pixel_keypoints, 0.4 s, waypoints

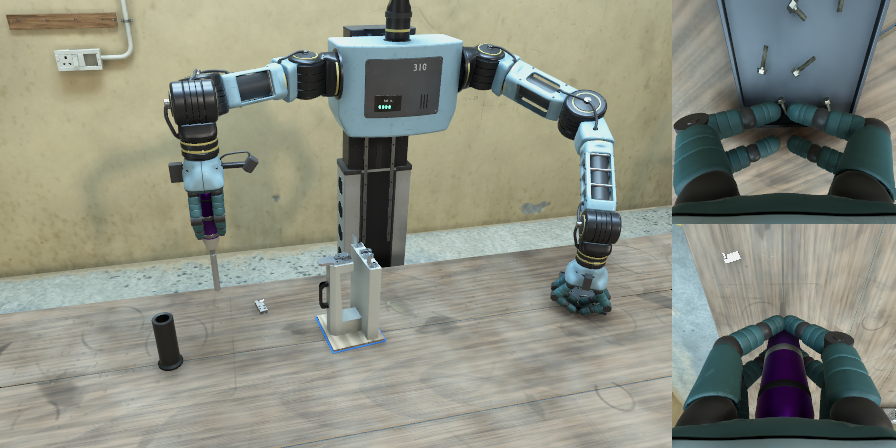R -220 6 899, 0 89 46, 22 45 -87, 0, tips 19 -6 130, 19 6 131, -19 13 131, -19 -13 131. L 548 199 1167, 1 88 48, 93 18 -33, 4, tips 19 10 108, 19 -10 108, -19 -11 109, -19 11 109. Base. Camera 709, 0 -89 -46

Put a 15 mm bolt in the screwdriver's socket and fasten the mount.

R367407499376499499376506499t499508496i500484491m500485494r500516493 L748564502741631503733629501t500496501i500504501m500505500r500495500 B500500500
